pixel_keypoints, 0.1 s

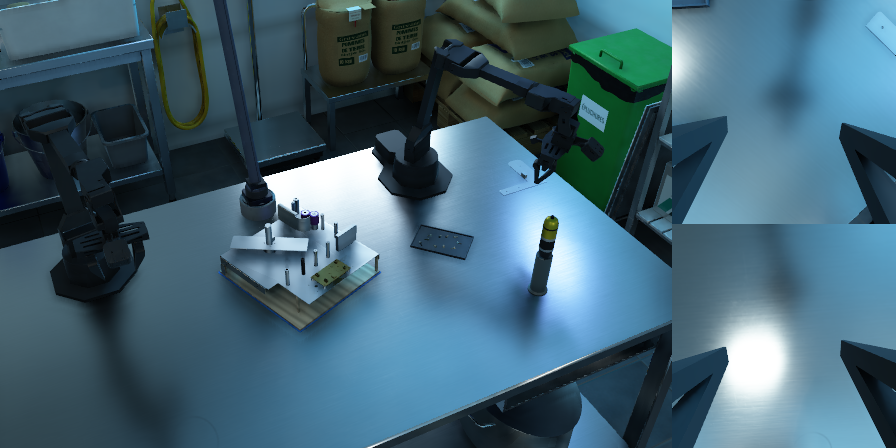R -469 103 1651, 2 78 62, 91 -27 31, 66. L 530 -128 1958, -15 74 65, 46 -53 71, 66. Camera 1308, -1 -78 -63

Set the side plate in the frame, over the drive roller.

R273505500265578500304561500 L721355522706401520703423521
